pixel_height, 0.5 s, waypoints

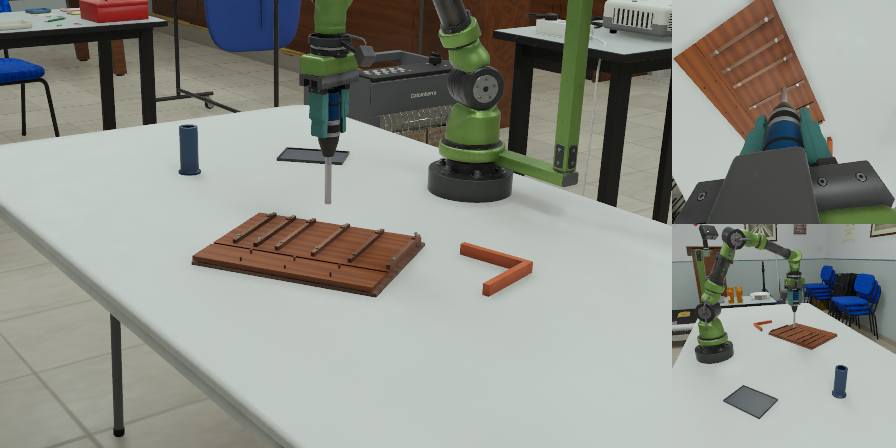R -5 395 1603, 0 100 0, 64 0 77, 38. Camera 598, 1 33 94, 100 -2 0

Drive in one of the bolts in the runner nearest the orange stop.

R397142184500500500462
